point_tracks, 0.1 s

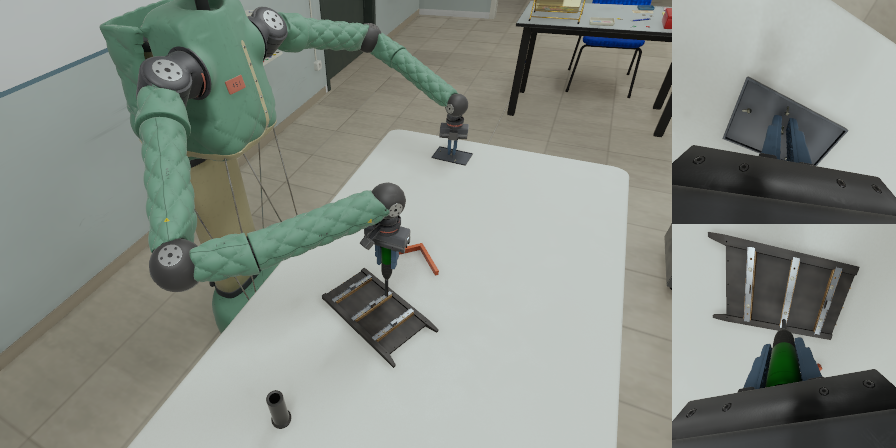R 138 102 1179, 7 76 65, -88 -25 39, 31. L 490 -308 1842, 8 76 65, 96 12 -25, 9. Camera 1011, -8 -76 -65
0: (386.1, 227.4, 1.102)
1: (394.7, 263.4, 1.169)
2: (377.2, 258.0, 1.189)
10: (453.5, 124.6, 1.764)
11: (454.2, 150.5, 1.838)
12: (447.2, 150.0, 1.845)

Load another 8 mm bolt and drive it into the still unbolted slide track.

0: (385.8, 228.8, 1.105)
1: (389.2, 263.0, 1.179)
2: (382.3, 260.9, 1.187)
10: (453.5, 124.7, 1.764)
11: (454.3, 150.6, 1.838)
12: (447.1, 150.1, 1.845)
